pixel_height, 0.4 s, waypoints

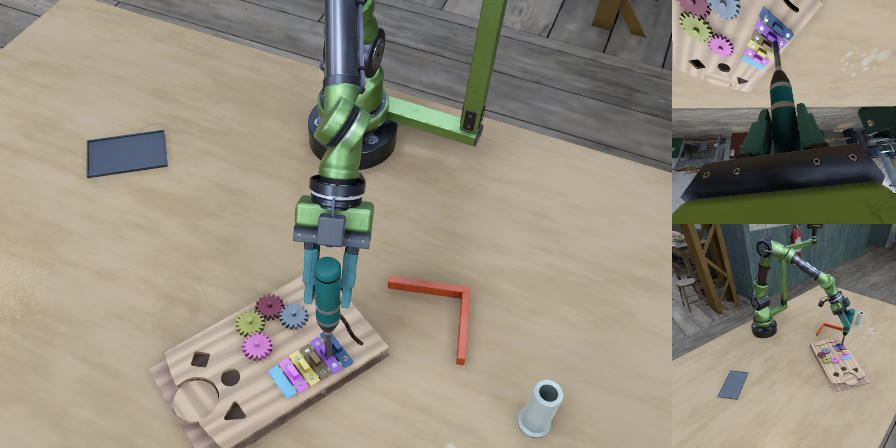R -10 788 521, -8 81 -58, 99 1 -13, 37. Camera 993, 0 78 63, 100 0 0

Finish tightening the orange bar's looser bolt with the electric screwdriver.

R334302200500500500464
